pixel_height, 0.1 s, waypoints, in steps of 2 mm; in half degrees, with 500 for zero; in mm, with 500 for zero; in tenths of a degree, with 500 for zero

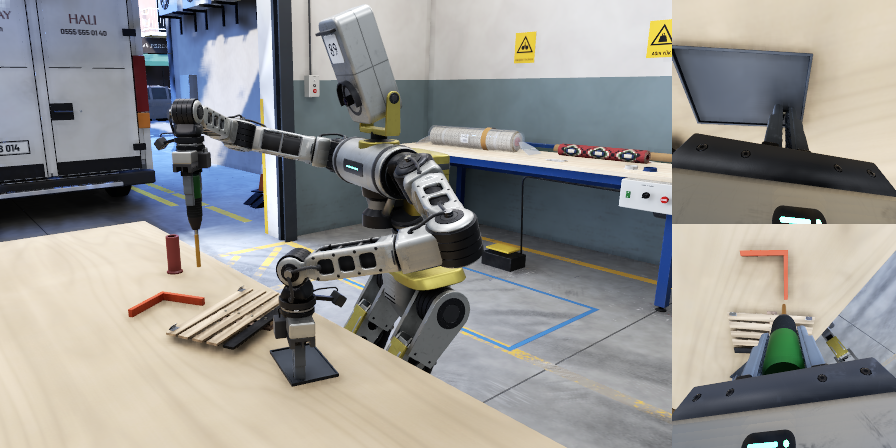R -349 266 1339, 0 100 0, 14 0 99, 37. L -75 531 973, 0 100 0, 22 0 -98, 6. Base. Camera 1306, 0 24 97, 100 1 0

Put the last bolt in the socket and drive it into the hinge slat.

R193198520499499501463 L302367389500501499494 B500500499
